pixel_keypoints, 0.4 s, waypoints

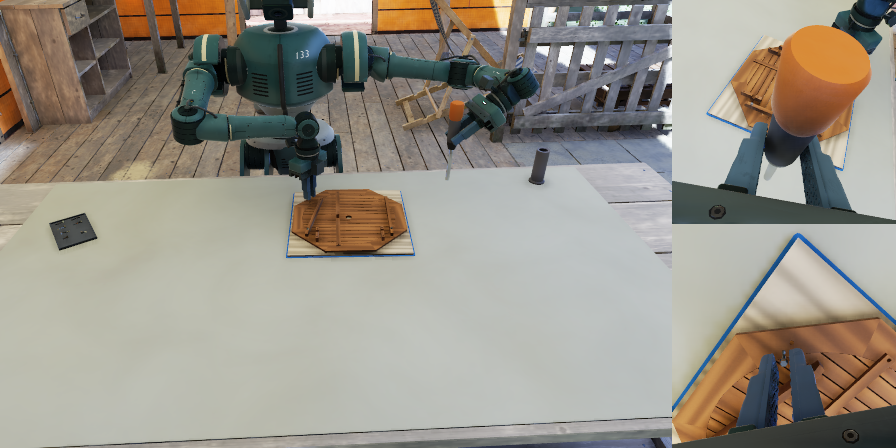R -76 -87 1483, 1 83 55, 62 -44 65, 12. L 300 -223 1316, -78 60 20, -21 -55 81, 29. Base. Camera 793, -1 -83 -55

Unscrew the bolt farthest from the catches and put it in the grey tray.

R471397500467454507478453493 L655324500614366491618371509 B500500500
